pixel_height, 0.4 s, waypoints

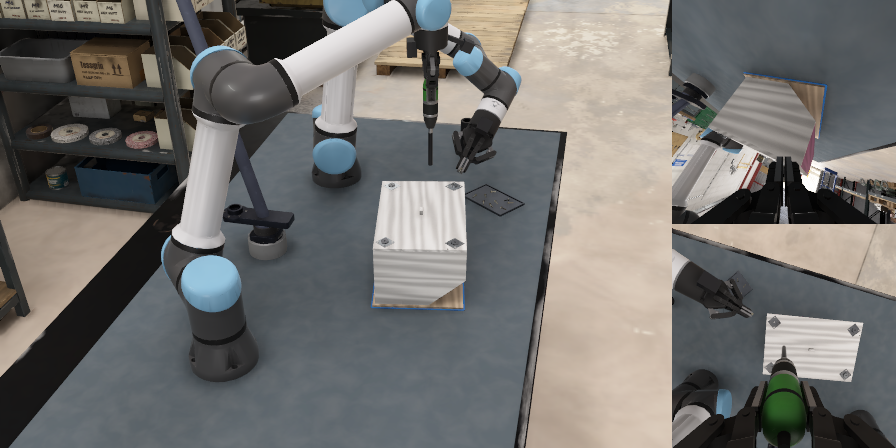R 176 707 1701, 0 100 0, -2 0 -100, 35. L 275 968 1821, -50 52 -69, 86 40 -32, 2. Camera 1143, -3 53 85, 100 6 0

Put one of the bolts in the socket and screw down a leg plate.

R430088437500499500490 L447165200442518490498
